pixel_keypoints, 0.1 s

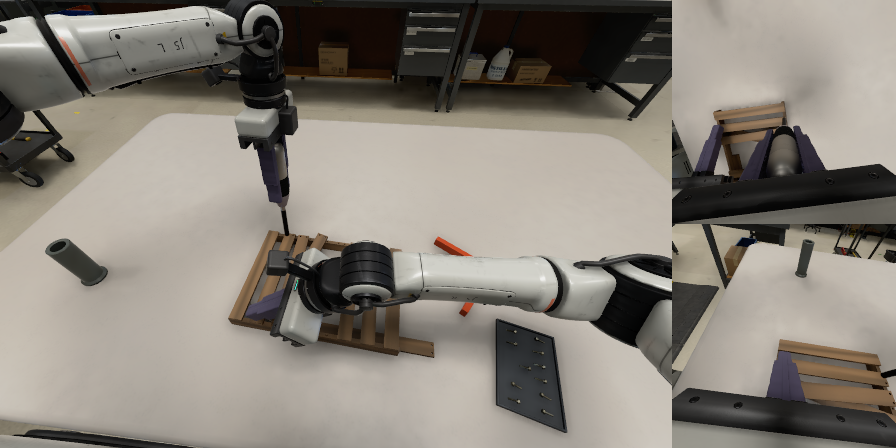R -142 156 482, -69 38 62, 18 -74 65, 0. L -111 -69 533, -2 72 69, 18 -68 71, 36. Base. Head 6 48. Camera 509, 0 -67 -74

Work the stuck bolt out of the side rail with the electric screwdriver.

R461616537422647535426631535 L435357508444441480441449527 B500500500
